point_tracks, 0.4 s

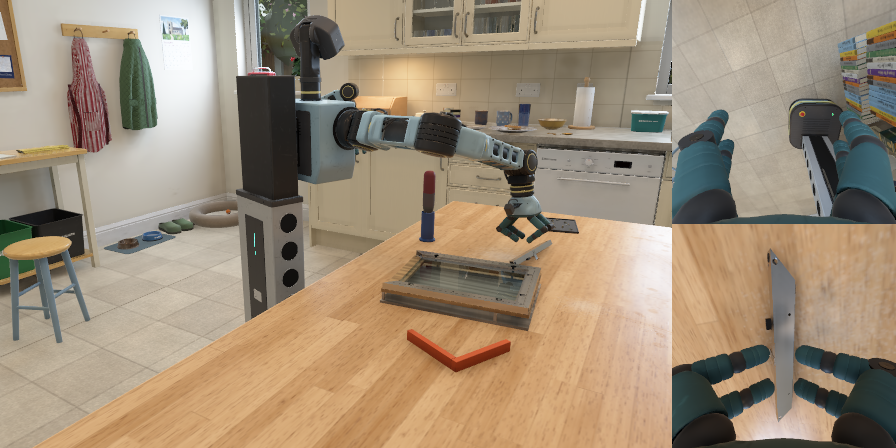R 509 55 1378, 13 98 17, -71 -3 70, 21, tips 19 -20 107, 19 17 105, -19 17 106, -19 -17 105. L 54 -295 2028, 1 96 28, 62 21 -76, 112, tips 19 66 131, 19 -66 131, -19 -66 131, -19 66 131. Base. Camera 485, -1 -96 -28
0: (521.7, 199.6, 1.358)
1: (532.2, 244.1, 1.364)
2: (517.5, 243.3, 1.392)
3: (0.019, -0.020, 0.107)
4: (0.019, 0.017, 0.105)
5: (-0.019, 0.017, 0.106)
6: (-0.019, -0.017, 0.105)
10: (348.6, 117.3, 1.994)
11: (359.5, 150.0, 1.978)
12: (338.3, 146.5, 2.078)
13: (0.019, 0.066, 0.131)
14: (0.019, -0.066, 0.131)
15: (-0.019, -0.066, 0.131)
16: (-0.019, 0.066, 0.131)
base: (0.000, 0.000, 0.000)

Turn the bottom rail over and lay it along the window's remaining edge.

0: (525.2, 212.5, 1.375)
1: (537.8, 256.4, 1.377)
2: (519.7, 255.2, 1.412)
3: (0.019, -0.023, 0.110)
4: (0.019, 0.023, 0.110)
5: (-0.019, 0.024, 0.109)
6: (-0.019, -0.023, 0.109)
10: (348.4, 117.2, 1.994)
11: (359.4, 149.9, 1.978)
12: (338.2, 146.5, 2.077)
